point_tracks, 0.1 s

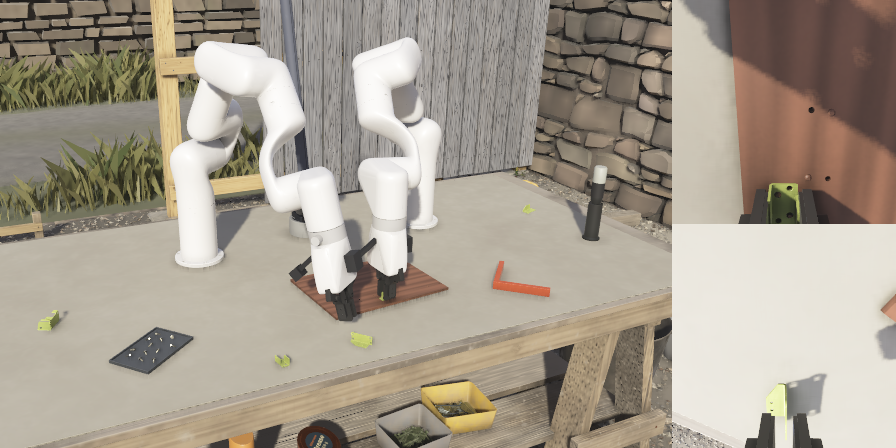R 19 172 1478, 23 94 24, 44 -32 84, 10. L 117 144 1653, -1 93 36, -50 -31 81, 16. Camera 765, 1 -93 -36
0: (331.2, 252.0, 1.448)
1: (341.3, 309.6, 1.465)
2: (347.6, 303.5, 1.490)
10: (387.7, 237.3, 1.610)
11: (381.5, 282.8, 1.667)
12: (390.2, 288.8, 1.638)

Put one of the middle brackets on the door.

0: (332.2, 254.9, 1.450)
1: (342.3, 312.4, 1.467)
2: (348.6, 306.2, 1.492)
10: (387.5, 238.4, 1.612)
11: (380.2, 282.9, 1.673)
12: (391.1, 290.7, 1.636)
